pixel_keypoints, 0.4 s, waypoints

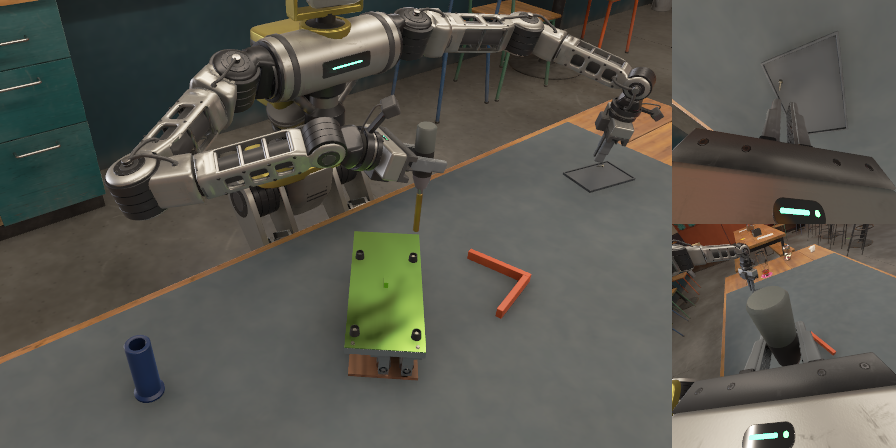R 162 -107 1008, 87 7 50, 38 54 -75, 33. L 665 -174 1511, -12 70 70, -19 68 -71, 10. Base. Camera 785, 1 -81 -59

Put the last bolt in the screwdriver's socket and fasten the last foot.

R535389500588395496600413503 L782343513763406512761396512 B500500500
